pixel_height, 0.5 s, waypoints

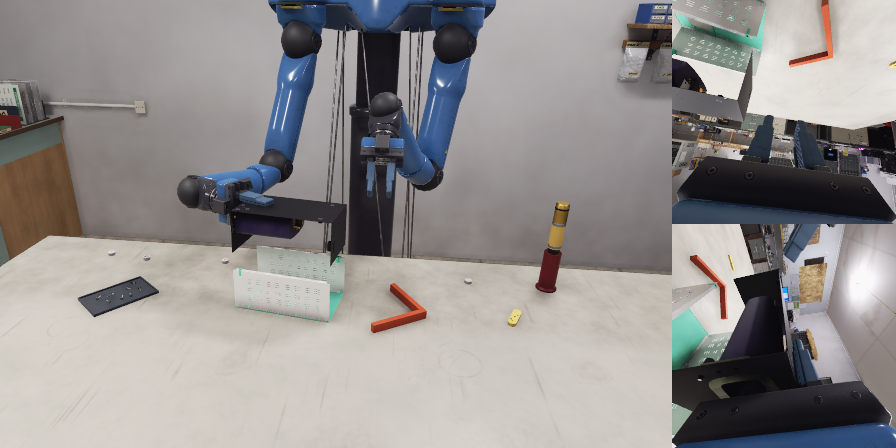R -145 394 993, 84 -1 -54, 1 -100 4, 27. L 100 353 1017, -9 65 -75, 99 0 -13, 30. Base. Camera 609, 1 39 92, 100 -1 0

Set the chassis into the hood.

R264217198500500499474 L375237143 B500500500
